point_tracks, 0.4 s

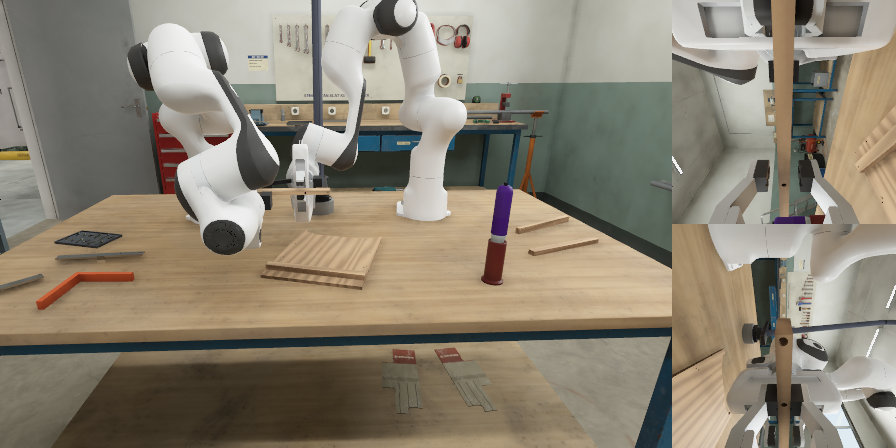R -196 -72 916, -4 -34 94, 0 -94 -34, 9. L -86 -82 943, 3 34 -94, 1 94 34, 25. Camera 1186, 0 -94 -33
0: (241.5, 207.8, 0.803)
1: (251.6, 198.2, 0.921)
2: (250.7, 186.3, 0.911)
10: (301.6, 177.2, 1.056)
11: (299.7, 197.7, 0.951)
12: (299.0, 179.6, 0.936)

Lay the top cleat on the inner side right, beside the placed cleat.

0: (241.4, 207.9, 0.803)
1: (251.4, 196.5, 0.919)
2: (250.7, 188.2, 0.912)
10: (301.5, 177.6, 1.051)
11: (299.2, 193.4, 0.941)
12: (298.9, 185.2, 0.934)
